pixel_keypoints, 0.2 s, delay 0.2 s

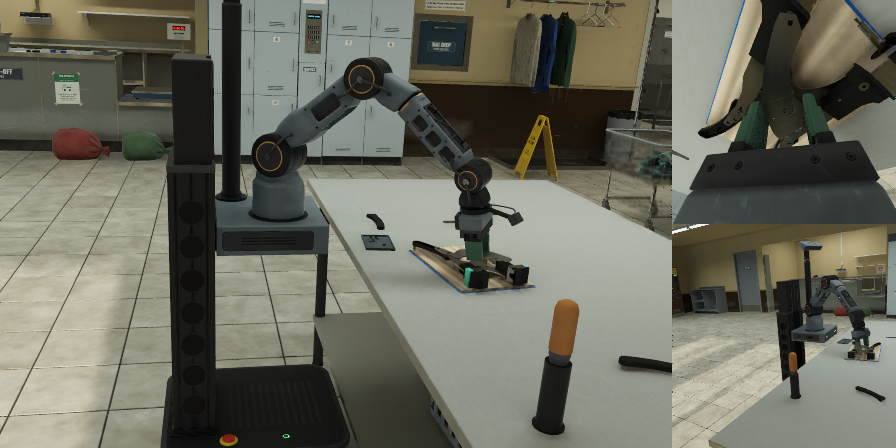R 341 64 1599, 13 93 34, -46 36 -81, 45. Base. Camera 567, 5 -96 -29

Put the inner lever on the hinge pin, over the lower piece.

R639469502645532499638546504 B500500500
